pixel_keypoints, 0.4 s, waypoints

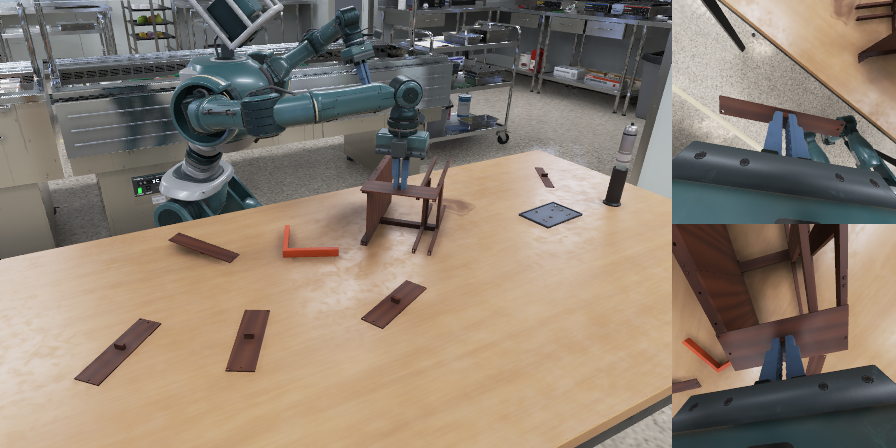R 148 -94 1189, 1 89 45, 95 13 -28, 7. L 100 -458 1681, 30 92 26, -61 40 -68, 7. Base. Camera 621, 0 -89 -45

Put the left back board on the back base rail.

R565362499553436502572440498 L519234500528290502531289498 B500500500
